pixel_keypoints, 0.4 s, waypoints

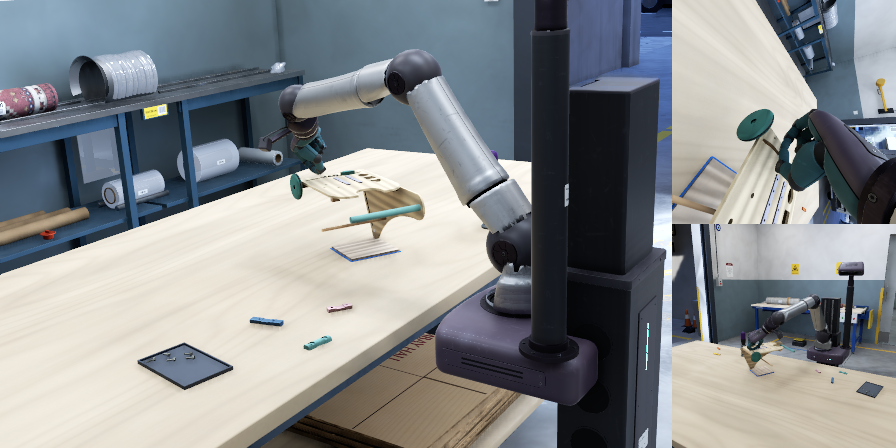R -37 -117 1977, 51 74 44, -42 -23 88, 0, tips 18 40 107, 19 52 109, 7 45 63, -10 43 56, -22 42 51. Base. Camera 622, -6 -96 -28

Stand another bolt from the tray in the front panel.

R456369501t503516489i504483486m500500500r500500500l500500500 B500500500
